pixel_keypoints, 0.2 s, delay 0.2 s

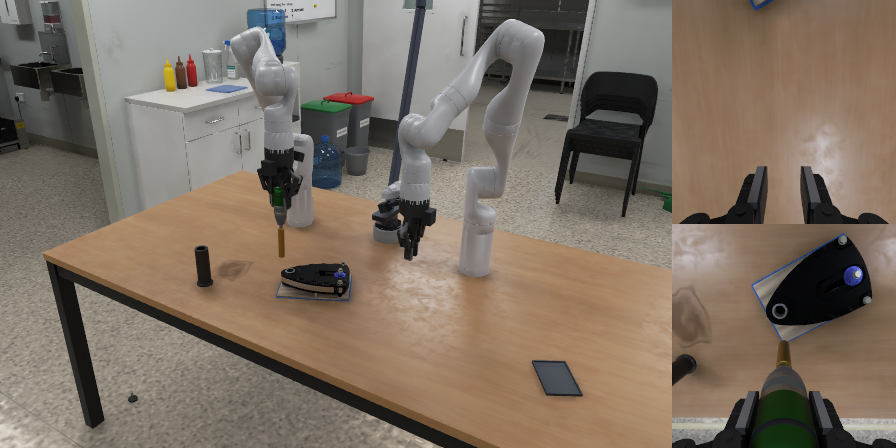R -147 -65 1480, -2 91 42, 84 24 -49, 35. L 193 64 1433, 0 91 42, 54 -35 77, 24. Camera 844, 0 -91 -42

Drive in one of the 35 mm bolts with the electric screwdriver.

R479409489476473484482476495 L576471500
